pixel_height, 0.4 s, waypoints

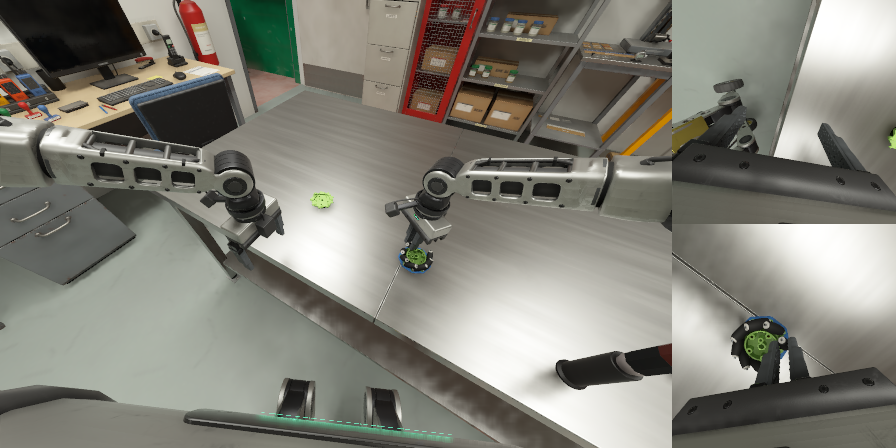R 196 473 335, -3 100 0, -36 -1 93, 13. L -167 438 297, 0 100 0, 48 0 87, 100. Base. Head 5 50. Camera 508, 0 77 64, 100 0 0

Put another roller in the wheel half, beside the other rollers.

R410242033498500507494 L264246070500500500500 B500500500
